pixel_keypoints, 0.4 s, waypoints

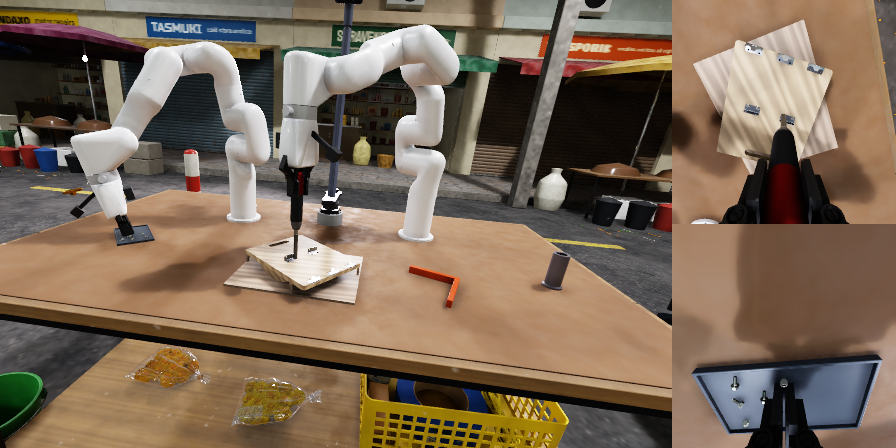R -649 11 962, 11 90 41, -52 -30 80, 2. L -91 -92 742, -7 95 31, -47 24 -85, 29. Camera 391, 7 -95 -32

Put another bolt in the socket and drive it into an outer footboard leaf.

R276440491292496496292495488 L463366503457445511466442495
